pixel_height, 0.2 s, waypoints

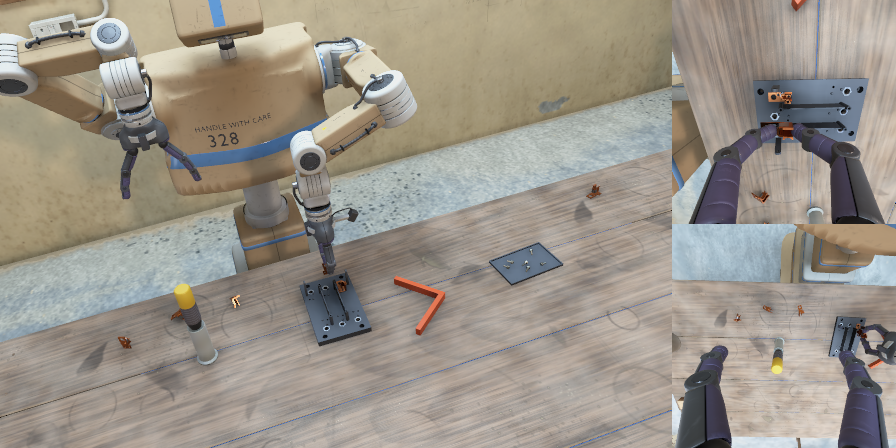R -441 638 1021, 0 100 0, 96 0 28, 126, tips 0 -74 146, 0 74 147. L -129 924 1047, 1 100 -1, 28 -1 -96, 15, tips 0 16 146, 0 -15 146. Base. Camera 1025, -7 61 79, 99 12 0

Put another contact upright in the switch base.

R161183387 L327263101500500500485t500498499i500505498 B500488500
